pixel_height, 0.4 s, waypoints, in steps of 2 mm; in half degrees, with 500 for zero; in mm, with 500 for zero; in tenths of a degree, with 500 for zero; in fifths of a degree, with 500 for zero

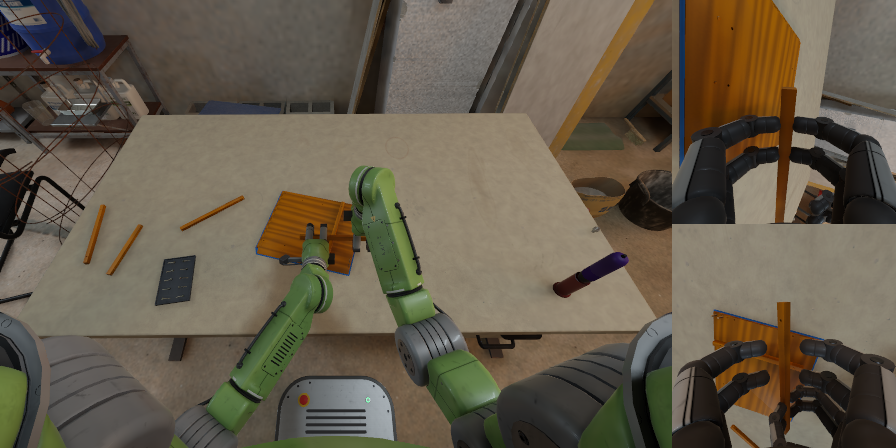R 71 664 413, 0 98 18, 0 18 -98, 32, tips 18 -24 131, 18 24 131, -18 24 130, -18 -24 130. L -51 696 426, 1 50 87, 0 -87 50, 9, tips 18 14 129, 18 -11 128, -18 -11 129, -18 13 129. Base. Head 0 56. Camera 1559, 0 83 56, 100 0 0

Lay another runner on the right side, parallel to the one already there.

R360228450461501500500t500501500i500500500m500499500r500502500 L318234432537499500491t500498499i500505498m500506497r500492496 B500500500
